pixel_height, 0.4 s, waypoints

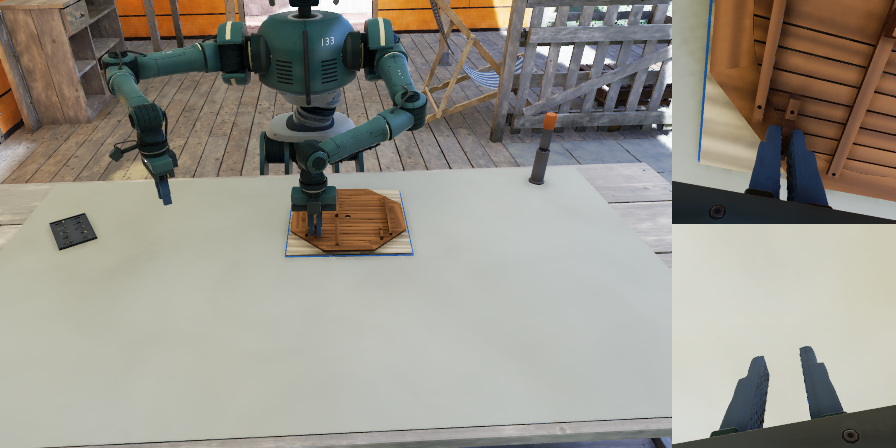R -437 650 1111, 0 100 0, -54 0 84, 28. L -64 755 1107, 0 100 0, 100 0 0, 7. Base. Camera 793, -1 55 83, 100 1 0

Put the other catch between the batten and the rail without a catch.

R164196143 L315231034500500500493 B500500500
